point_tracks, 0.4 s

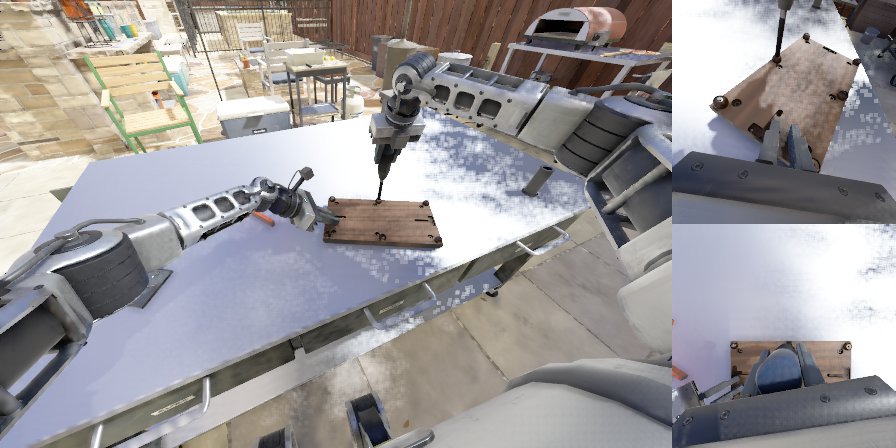R 130 -174 590, -5 44 90, 99 -10 10, 34. L -8 -15 618, 75 23 62, 35 66 -66, 14. Base. Head -18 45. Camera 468, 0 -71 -71
0: (398.0, 118.0, 0.483)
1: (374.4, 157.8, 0.588)
2: (394.2, 156.3, 0.593)
10: (294.7, 205.2, 0.544)
11: (334.1, 221.5, 0.607)
12: (330.0, 213.6, 0.630)
base: (0.000, 0.000, 0.000)
head: (-0.306, 0.784)

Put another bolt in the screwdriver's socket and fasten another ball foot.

0: (397.8, 121.1, 0.488)
1: (376.3, 160.0, 0.593)
2: (392.3, 158.8, 0.598)
10: (294.8, 205.2, 0.544)
11: (334.1, 221.6, 0.608)
12: (330.0, 213.6, 0.631)
